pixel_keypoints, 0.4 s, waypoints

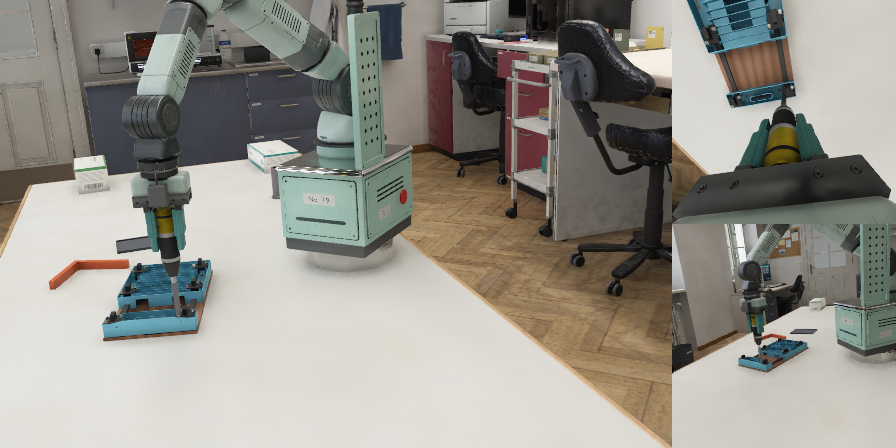R -296 33 1324, 6 95 29, 100 -8 4, 34. Camera 1347, -6 -95 -30

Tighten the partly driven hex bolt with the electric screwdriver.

R324432501328531502339529501
